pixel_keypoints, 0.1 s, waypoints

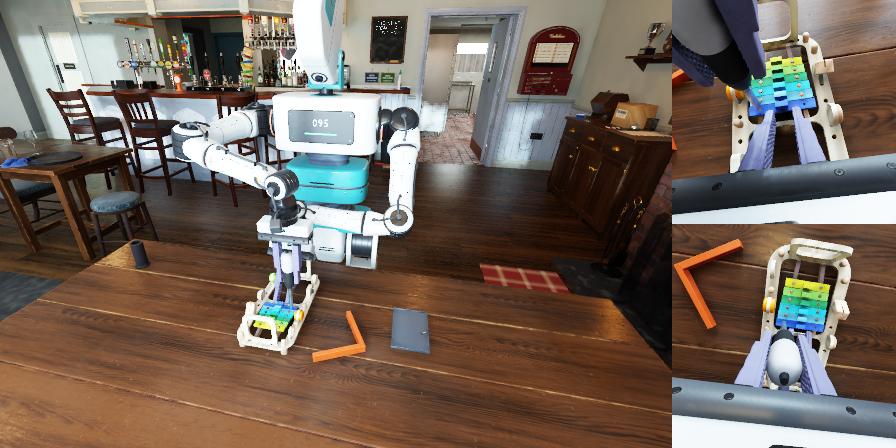R -124 140 848, 0 89 45, -98 -10 19, 34. L -153 212 917, -15 96 -23, -98 -11 19, 25. Base. Camera 644, 1 -89 -45

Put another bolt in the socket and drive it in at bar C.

R450520501460580503445577500 L454548500439608500454611500 B500500500
